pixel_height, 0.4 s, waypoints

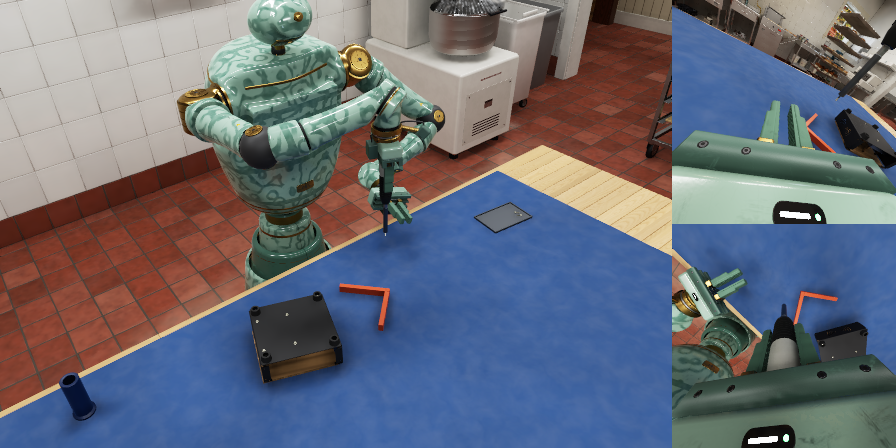R 86 704 1133, 0 100 0, 19 0 -98, 30. L 145 887 1240, 37 10 -92, -89 -26 -38, 13. Base. Camera 1008, -3 59 81, 100 5 0

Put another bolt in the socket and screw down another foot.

R369204303500547500470 L432213109501480585501 B500500500
